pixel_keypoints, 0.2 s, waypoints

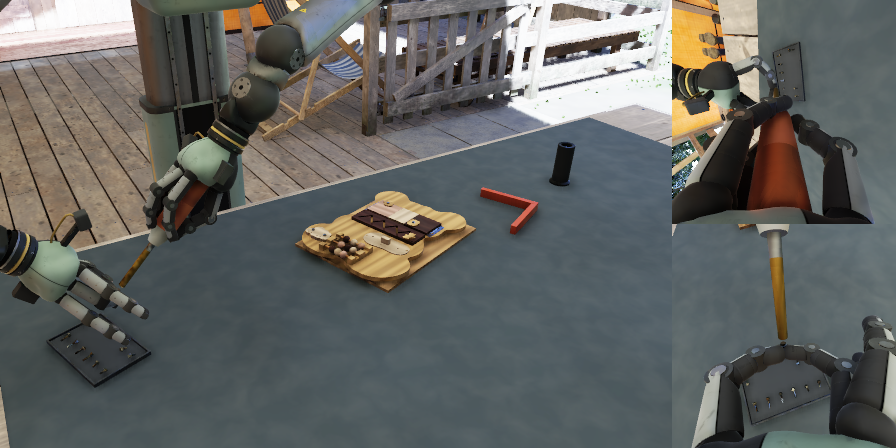R -334 107 920, 60 42 68, 53 42 -74, 0, tips 0 -7 128, 23 89 139, 0 6 130, -23 89 139. L -252 3 920, -55 83 7, 65 37 67, 27, tips 0 15 144, 23 0 146, 0 -29 147, -23 -1 146. Base. Camera 644, 0 -87 -50

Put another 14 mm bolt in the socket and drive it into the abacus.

R209559500t500504497i500500500m500497499r500500500 L377405500343509495326498506t500481491i500500501m500527491r500500499 B500500500
